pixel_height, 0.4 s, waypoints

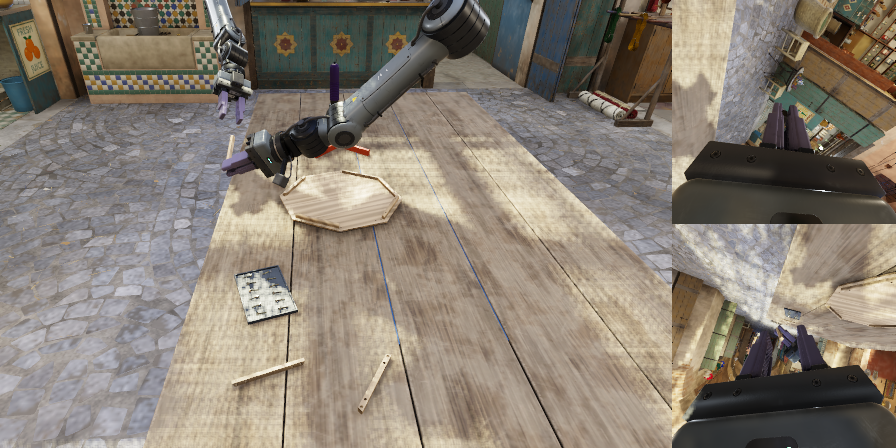R -281 398 1165, 7 56 -83, 83 42 36, 36. L -242 440 929, -91 40 11, -41 -86 -29, 9. Base. Camera 595, 0 54 84, 100 -1 0

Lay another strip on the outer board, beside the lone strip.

R222117202526531469500 L214156169461523526491 B500500500
